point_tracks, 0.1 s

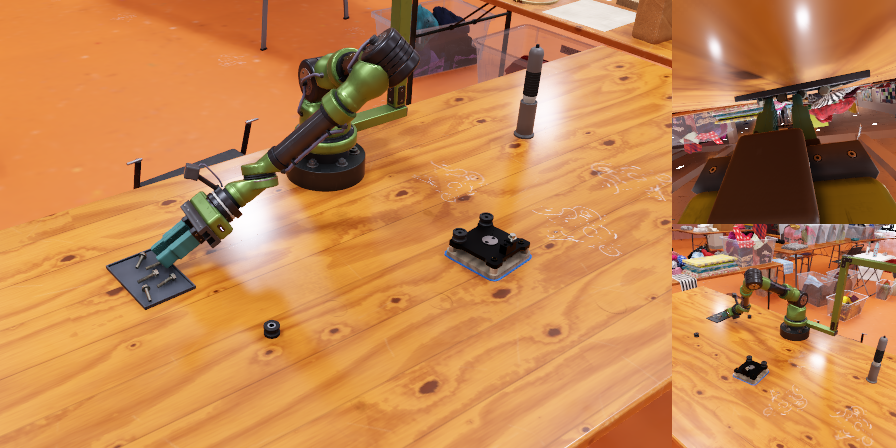R -303 53 1366, -77 64 -8, 47 48 -74, 23. Camera 815, 1 -84 -54
0: (215.8, 209.5, 1.375)
1: (158.8, 246.9, 1.382)
2: (166.3, 259.3, 1.350)

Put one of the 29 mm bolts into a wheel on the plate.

0: (216.0, 212.4, 1.379)
1: (159.2, 249.6, 1.385)
2: (166.6, 262.1, 1.354)
